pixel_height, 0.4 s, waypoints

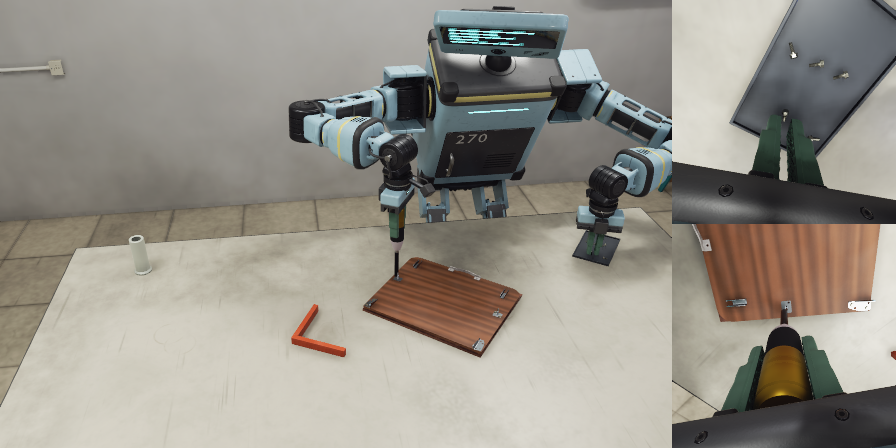R 129 829 1331, 1 100 -1, -43 -1 -90, 35. L 674 972 1426, 0 100 0, 97 0 -25, 8. Base. Camera 995, -2 52 85, 100 3 0

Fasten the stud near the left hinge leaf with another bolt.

R396229160501500500490 L591251015500500500501 B500500500
